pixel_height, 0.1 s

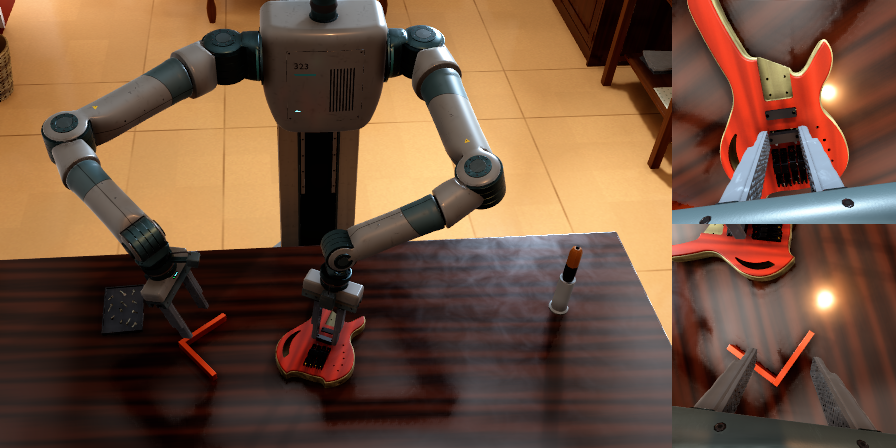R -277 1397 1160, 29 96 2, -33 12 -94, 71. L 13 1503 1202, -10 99 -10, 94 6 -34, 38. Base. Camera 1547, 2 69 72, 100 -3 0

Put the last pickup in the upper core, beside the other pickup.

R193317150 L325334043500500500462 B500500500
